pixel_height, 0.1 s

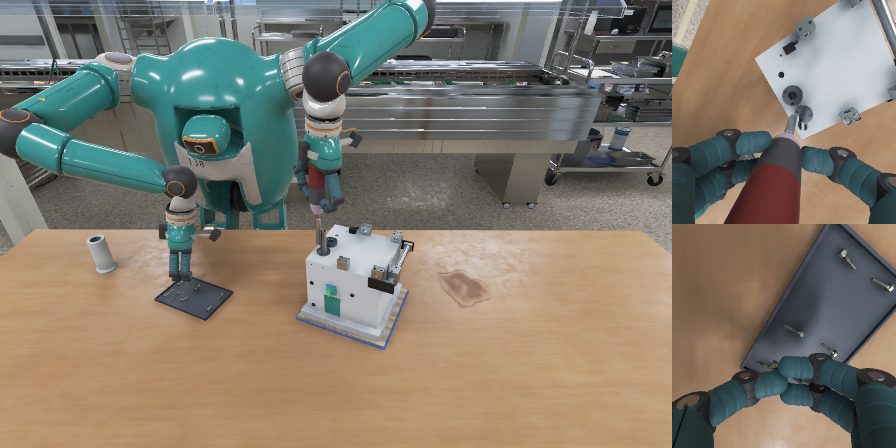R -355 573 672, -14 99 -10, 18 -8 -98, 0, tips 0 -6 129, 12 4 130, -12 4 130. L -32 346 619, -7 99 12, 53 14 -83, 21, tips 0 20 129, 12 -17 130, -12 -21 129. Base. Camera 607, 0 54 84, 100 0 0

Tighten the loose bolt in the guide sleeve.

R183275033t500501500i500500500m500499500 L321201261500500500485t500488493i500512494m500510495 B500500500
